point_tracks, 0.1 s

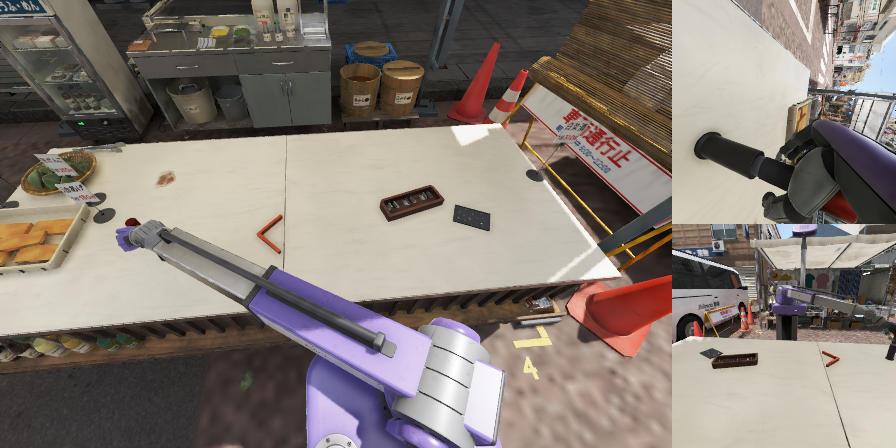R -662 43 899, -26 -21 94, -91 39 -16, 55, tips 15 13 122, 21 83 123, 4 83 123, -13 83 120, -28 85 106. Base. Head -5 54. Camera 1653, 0 -59 -81
0: (125.7, 245.9, 0.786)
1: (154.0, 231.3, 0.905)
2: (131.6, 240.0, 0.893)
3: (0.015, 0.013, 0.122)
4: (0.021, 0.083, 0.123)
5: (0.004, 0.083, 0.123)
6: (-0.013, 0.083, 0.120)
7: (-0.028, 0.085, 0.106)
base: (0.000, 0.000, 0.000)
head: (-0.088, 0.942)

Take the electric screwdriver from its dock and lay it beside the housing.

0: (126.2, 243.0, 0.792)
1: (154.3, 228.7, 0.911)
2: (131.9, 237.4, 0.899)
3: (0.015, 0.012, 0.122)
